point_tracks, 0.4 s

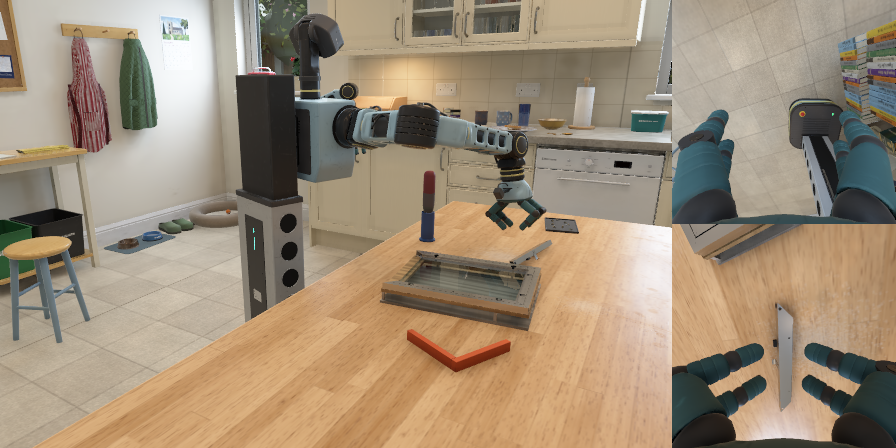R 469 18 1334, 13 98 16, -71 -2 70, 35, tips 19 -25 110, 19 26 110, -19 25 110, -19 -25 110. L 53 -296 2028, 1 96 28, 62 21 -76, 112, tips 19 66 131, 19 -66 131, -19 -66 131, -19 66 131. Base. Camera 485, -1 -96 -28
0: (512.1, 184.2, 1.315)
1: (525.9, 230.3, 1.315)
2: (505.8, 229.7, 1.354)
3: (0.019, -0.025, 0.110)
4: (0.019, 0.026, 0.110)
5: (-0.019, 0.025, 0.110)
6: (-0.019, -0.025, 0.110)
10: (348.3, 117.2, 1.994)
11: (359.2, 149.9, 1.978)
12: (338.0, 146.4, 2.078)
13: (0.019, 0.066, 0.131)
14: (0.019, -0.066, 0.131)
15: (-0.019, -0.066, 0.131)
16: (-0.019, 0.066, 0.131)
base: (0.000, 0.000, 0.000)

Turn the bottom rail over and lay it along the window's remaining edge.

0: (522.7, 203.3, 1.367)
1: (532.0, 247.2, 1.376)
2: (520.6, 246.7, 1.398)
3: (0.019, -0.012, 0.101)
4: (0.019, 0.007, 0.097)
5: (-0.019, 0.006, 0.097)
6: (-0.019, -0.006, 0.097)
10: (348.5, 117.3, 1.994)
11: (359.5, 150.0, 1.978)
12: (338.2, 146.5, 2.078)
